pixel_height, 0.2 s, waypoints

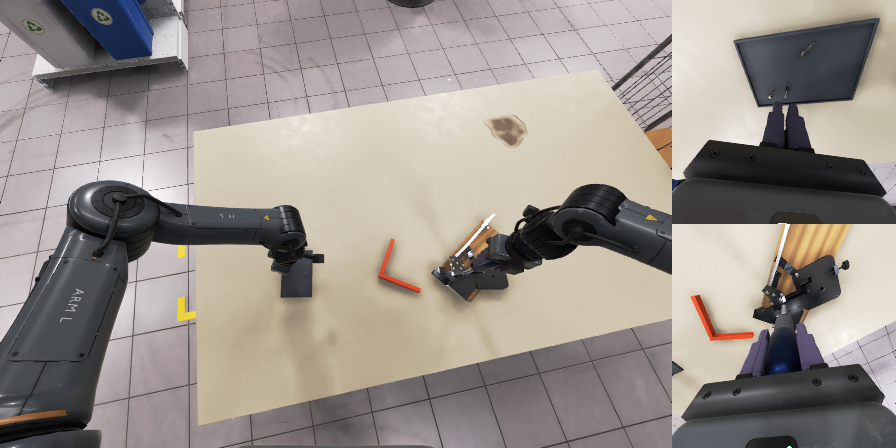R 385 681 163, 1 100 1, 97 0 -26, 35. L -156 831 197, -20 98 6, -29 0 -96, 8. Base. Head 0 69. Camera 877, 0 93 36, 100 0 0

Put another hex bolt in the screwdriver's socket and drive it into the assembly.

R489261197500500500465 L284261047500500500501 E500500
